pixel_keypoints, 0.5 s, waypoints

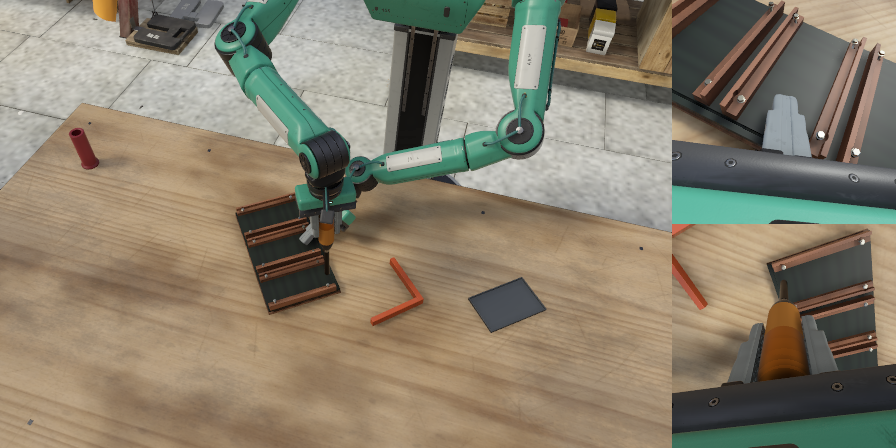R -20 9 1175, 0 64 77, -97 17 -14, 33. L -73 36 1386, -66 75 4, -64 -59 49, 0. Base. Camera 1122, 0 -64 -77

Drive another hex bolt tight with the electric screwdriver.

R490453494502510494482516495 L502469504467520507474529505
